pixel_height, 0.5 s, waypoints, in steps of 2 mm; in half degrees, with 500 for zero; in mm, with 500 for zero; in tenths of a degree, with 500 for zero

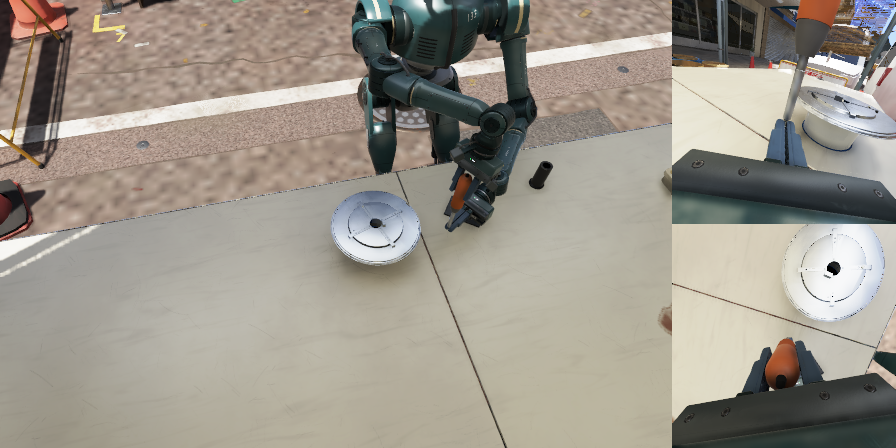R 314 891 710, -19 97 -18, -68 0 73, 32. L 325 1064 720, -73 11 -67, -68 0 74, 2. Base. Camera 1914, 0 83 56, 100 0 0

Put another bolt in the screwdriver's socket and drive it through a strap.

R460189512500500500468 L450224428500500500499 B500500500
